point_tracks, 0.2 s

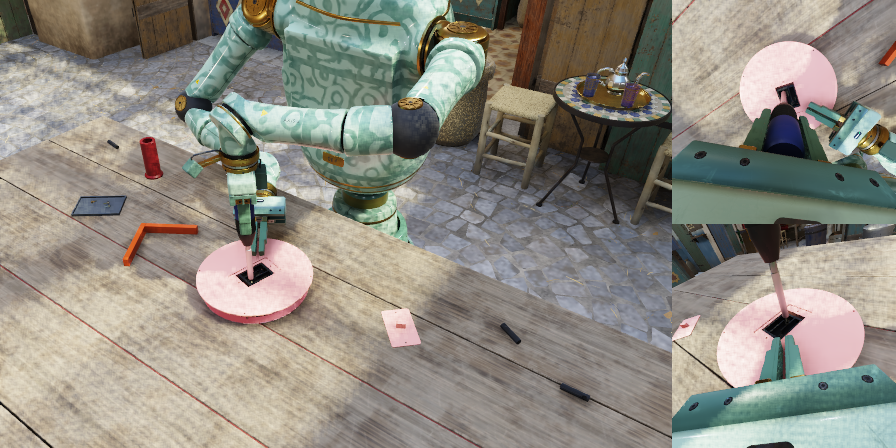R -166 53 1244, 1 85 -53, -100 0 -2, 6. L -171 -6 1105, -2 81 59, -17 -58 80, 37. Base. Camera 836, 1 -80 -60
0: (259.8, 200.9, 1.307)
1: (262.8, 247.9, 1.244)
2: (250.6, 248.0, 1.243)
10: (239.4, 164.8, 1.034)
11: (243.4, 211.5, 1.127)
12: (244.6, 229.0, 1.082)
base: (0.000, 0.000, 0.000)

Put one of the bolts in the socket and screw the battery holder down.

0: (259.8, 201.1, 1.307)
1: (263.3, 248.1, 1.244)
2: (250.2, 248.2, 1.244)
10: (239.4, 165.9, 1.036)
11: (243.4, 213.8, 1.125)
12: (244.5, 228.3, 1.087)
